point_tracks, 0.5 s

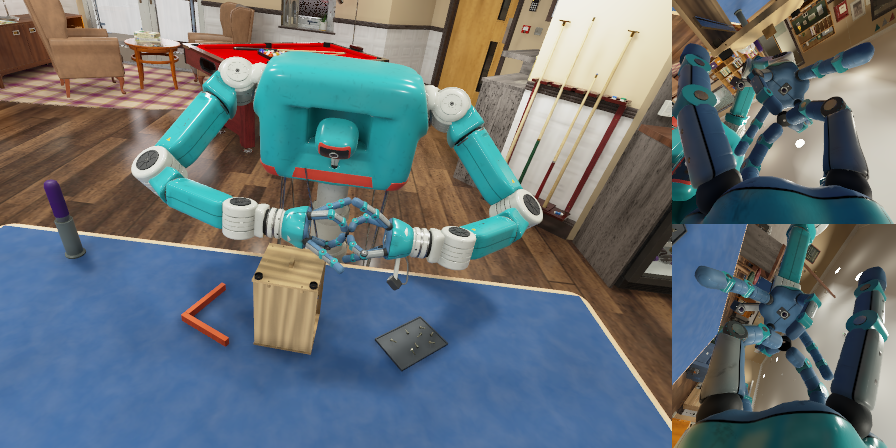R 21 18 734, 99 14 -1, 8 -65 -75, 11, tips 0 -12 111, 88 0 115, 0 12 111, -88 0 116. L 23 18 734, -99 -14 1, -11 75 -66, 11, tips 0 13 111, 88 0 115, 0 -11 111, -88 0 114. Base. Camera 695, 11 -83 -55
0: (285.7, 223.7, 0.735)
1: (344.9, 237.0, 0.745)
2: (346.5, 227.0, 0.722)
3: (0.000, -0.012, 0.111)
4: (0.088, 0.000, 0.115)
5: (0.000, 0.012, 0.111)
6: (-0.088, 0.000, 0.116)
10: (406.9, 240.3, 0.733)
11: (346.0, 237.9, 0.724)
12: (347.4, 226.1, 0.744)
13: (0.000, 0.013, 0.111)
14: (0.088, 0.000, 0.115)
15: (0.000, -0.011, 0.111)
16: (-0.088, 0.000, 0.114)
base: (0.000, 0.000, 0.000)

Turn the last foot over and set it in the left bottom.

0: (285.9, 223.8, 0.735)
1: (345.3, 235.4, 0.742)
2: (346.4, 229.0, 0.727)
3: (0.000, -0.011, 0.110)
4: (0.089, 0.000, 0.114)
5: (0.000, 0.009, 0.109)
6: (-0.091, 0.000, 0.113)
10: (406.8, 240.2, 0.733)
11: (345.7, 239.8, 0.720)
12: (347.5, 224.2, 0.747)
13: (0.000, 0.018, 0.111)
14: (0.090, 0.000, 0.113)
15: (0.000, -0.016, 0.111)
16: (-0.090, 0.000, 0.113)
